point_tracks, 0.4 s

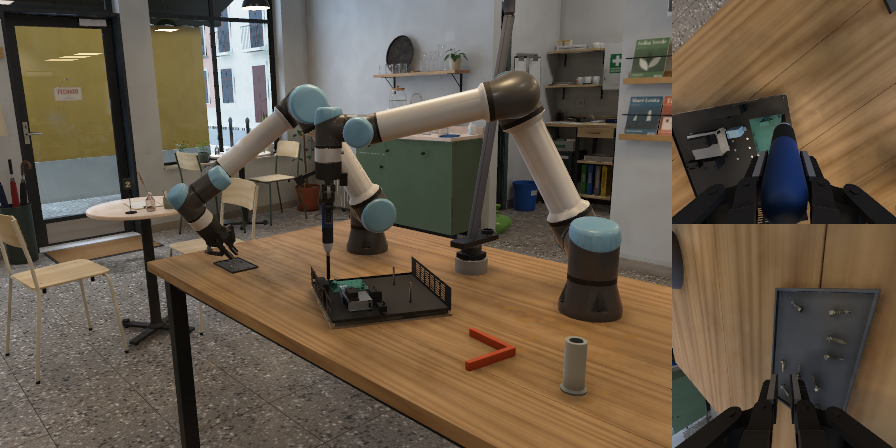R -356 94 1975, 48 66 58, -57 74 -37, 12. L -21 -29 1662, 0 98 22, -3 -22 98, 32. Camera 567, -3 -97 -22
0: (208.2, 227.4, 1.906)
1: (232.7, 247.2, 1.981)
2: (226.7, 254.3, 1.969)
10: (327.5, 171.0, 1.636)
11: (327.5, 211.1, 1.687)
12: (327.7, 214.8, 1.636)

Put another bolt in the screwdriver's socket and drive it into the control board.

0: (208.1, 227.3, 1.905)
1: (232.7, 247.1, 1.980)
2: (226.7, 254.2, 1.969)
10: (327.6, 172.2, 1.636)
11: (327.6, 213.4, 1.673)
12: (327.7, 214.8, 1.653)
